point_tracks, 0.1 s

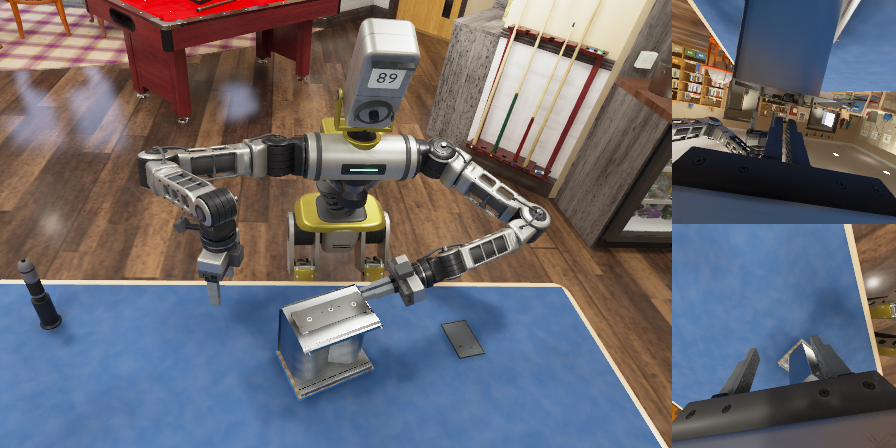R -240 129 966, -10 77 63, 15 -61 78, 72. L 69 159 1047, -94 31 -9, 28 63 -72, 6. Base. Camera 1759, 11 -77 -63
0: (218.0, 242.0, 0.891)
1: (213.6, 300.4, 0.931)
2: (228.5, 269.2, 1.002)
10: (414.0, 275.4, 1.058)
11: (367.2, 296.7, 1.037)
12: (363.5, 288.2, 1.056)
base: (0.000, 0.000, 0.000)

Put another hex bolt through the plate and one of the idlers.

0: (217.9, 242.0, 0.891)
1: (213.6, 300.3, 0.931)
2: (228.4, 269.3, 1.002)
10: (409.9, 276.3, 1.056)
11: (362.5, 296.6, 1.037)
12: (359.7, 290.1, 1.052)
